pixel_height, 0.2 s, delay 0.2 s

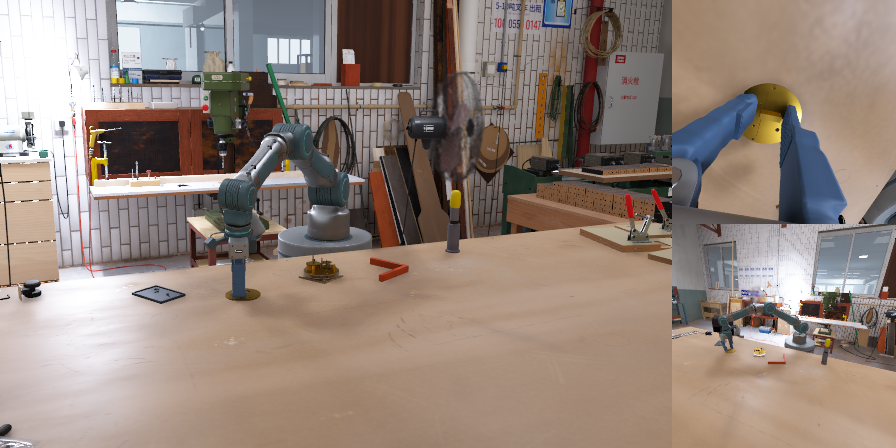R -243 513 1568, -3 99 16, -16 -16 97, 34. Base. Camera 534, 0 22 98, 100 -1 0

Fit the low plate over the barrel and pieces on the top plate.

R238287017500500500482 B500500500
